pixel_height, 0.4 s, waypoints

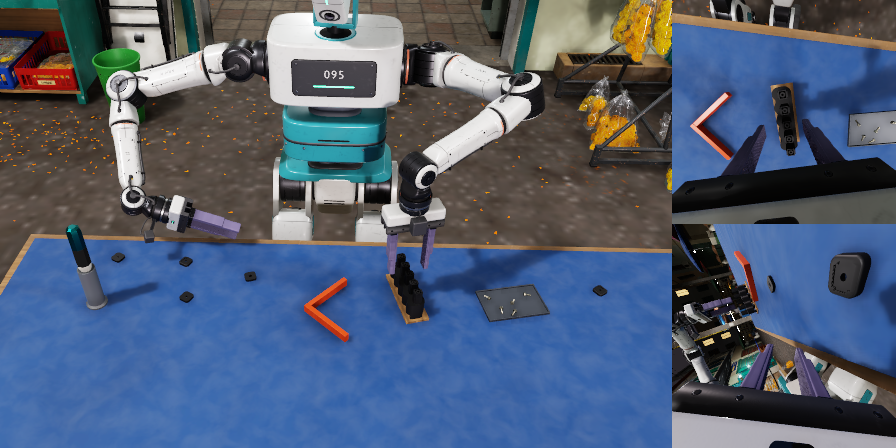R -253 1039 1231, 94 34 -2, -29 83 48, 40. L 173 975 1039, 0 100 -1, 97 0 23, 68. Base. Camera 1082, 1 64 77, 100 -1 0

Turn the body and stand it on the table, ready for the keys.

R233230043 L406287035500501500490 B500500500
